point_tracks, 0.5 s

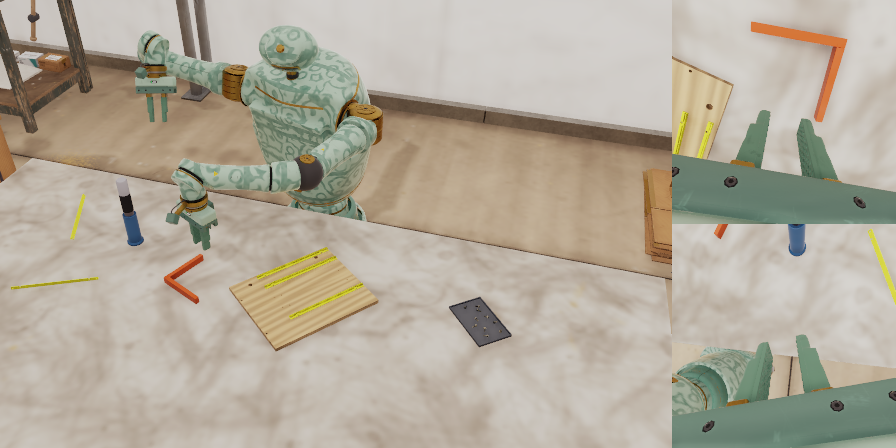R -534 -318 1979, 1 97 22, -100 1 0, 26. L -357 47 1750, 1 79 61, -72 -42 55, 30. Base. Camera 1240, 0 -79 -61
0: (154.6, 76.1, 1.953)
1: (165.0, 117.0, 1.979)
2: (149.6, 117.1, 1.979)
10: (194.4, 204.4, 1.676)
11: (194.9, 236.8, 1.764)
12: (206.3, 244.9, 1.736)
base: (0.000, 0.000, 0.000)

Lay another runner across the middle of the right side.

0: (154.9, 76.1, 1.952)
1: (165.3, 117.0, 1.979)
2: (149.8, 117.1, 1.979)
10: (194.9, 204.5, 1.676)
11: (195.3, 236.8, 1.763)
12: (206.6, 245.0, 1.736)
base: (0.017, -0.048, 0.032)
